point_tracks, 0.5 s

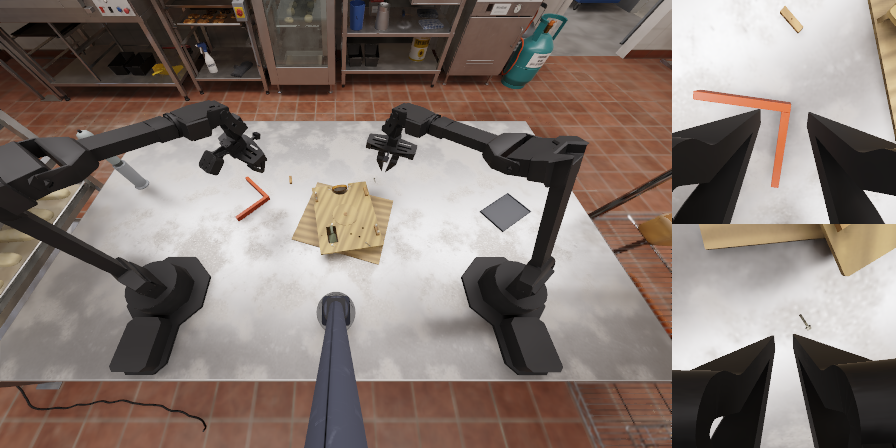R 166 -193 767, -2 48 88, -94 -30 14, 12. L -240 -171 685, 11 38 92, 77 56 -32, 30. Head 0 60. Camera 1412, 0 -50 -87
0: (392.4, 138.3, 0.661)
1: (388.2, 167.9, 0.764)
2: (379.1, 165.5, 0.769)
10: (236.4, 138.8, 0.574)
11: (262.0, 171.1, 0.677)
12: (251.2, 163.3, 0.692)
head: (0.001, 1.046)

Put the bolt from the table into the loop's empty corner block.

0: (386.5, 140.4, 0.678)
1: (383.7, 168.4, 0.782)
2: (374.7, 168.3, 0.782)
10: (236.5, 138.8, 0.574)
11: (262.1, 171.1, 0.677)
12: (251.3, 163.2, 0.693)
